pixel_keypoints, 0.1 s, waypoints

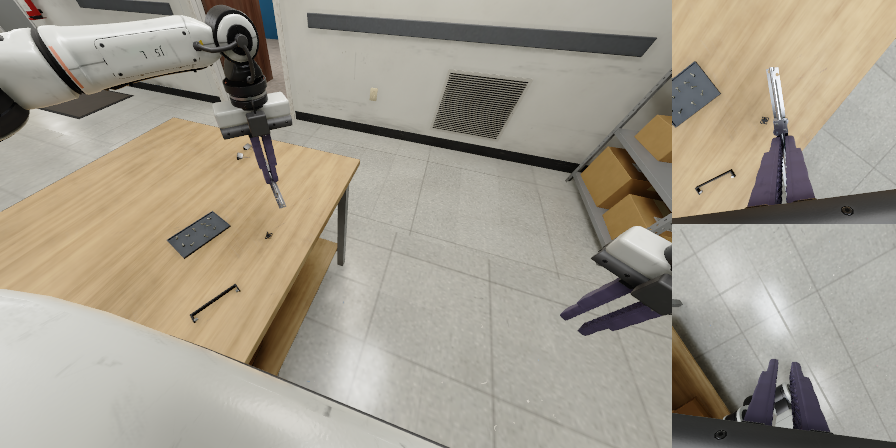R 401 157 382, 0 65 76, 52 66 -55, 17. L -152 -111 540, 0 64 77, 91 -32 26, 6. Base. Head 18 50. Camera 542, 0 -65 -76

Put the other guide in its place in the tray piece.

R774555578702596557724621562 L394358482416431484407434485 B501500678
